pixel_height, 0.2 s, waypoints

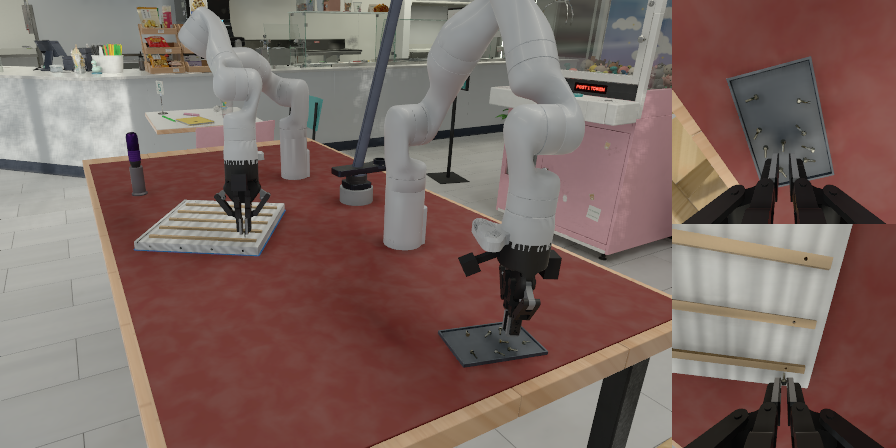R -211 421 1080, 1 99 -16, 100 0 5, 6. L 288 441 705, -1 100 0, 1 0 100, 10. Camera 489, 0 36 93, 100 0 0

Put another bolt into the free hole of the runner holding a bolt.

R243222068500500500494 L511322043500500500500
